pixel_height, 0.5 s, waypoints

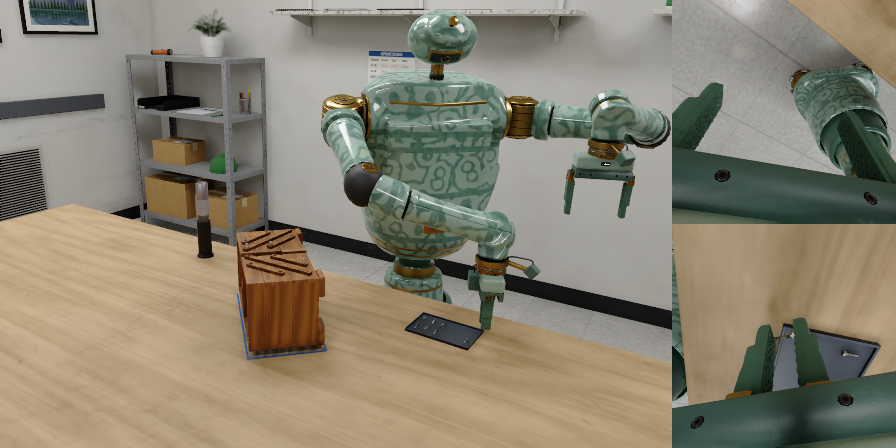R 339 597 1131, 0 100 0, -13 0 -99, 18. L 564 354 1183, 0 100 1, -98 0 18, 100. Base. Camera 626, 1 32 95, 100 -2 0

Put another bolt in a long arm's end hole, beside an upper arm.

R458320032501550500497 L593209273500500500500 B500500500
